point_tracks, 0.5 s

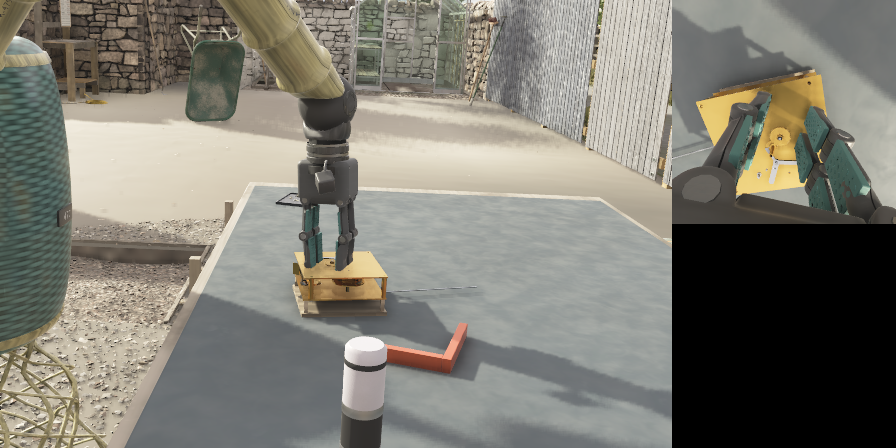R -11 46 1143, 1 98 22, -94 -7 33, 37. Camera 428, 5 -96 -26
0: (327.1, 176.1, 1.116)
1: (345.3, 254.7, 1.134)
2: (310.6, 251.7, 1.152)

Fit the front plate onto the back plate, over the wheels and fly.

0: (328.1, 160.3, 1.110)
1: (356.8, 240.4, 1.122)
2: (301.5, 236.1, 1.151)
